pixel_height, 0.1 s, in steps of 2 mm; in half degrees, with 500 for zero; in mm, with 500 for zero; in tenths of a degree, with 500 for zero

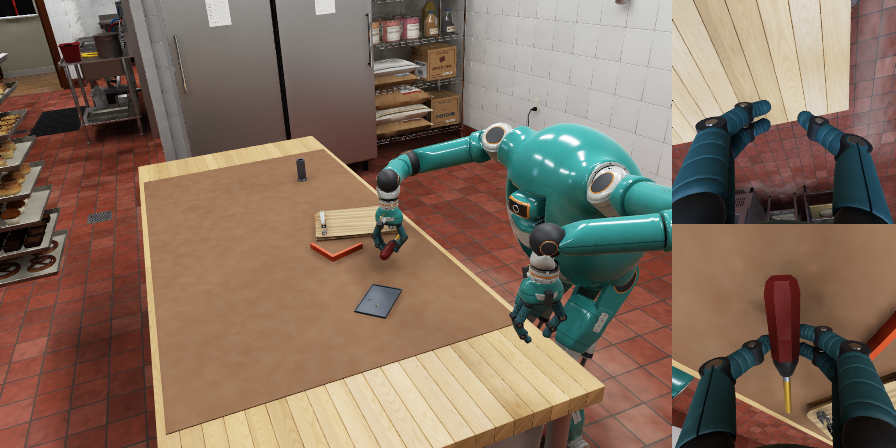R 114 851 1503, 0 100 0, -91 0 42, 24, tips 0 -20 145, 12 21 146, -12 21 147. L 391 776 942, 0 100 0, 100 0 6, 29, tips 0 24 145, 12 -22 146, -12 -23 146. Base. Camera 1669, -3 45 89, 100 7 0

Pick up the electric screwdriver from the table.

R389246410500500500485t500523490i500482493m500480493 L536332447500500500500t500500500i500499500m500500500 B500526500
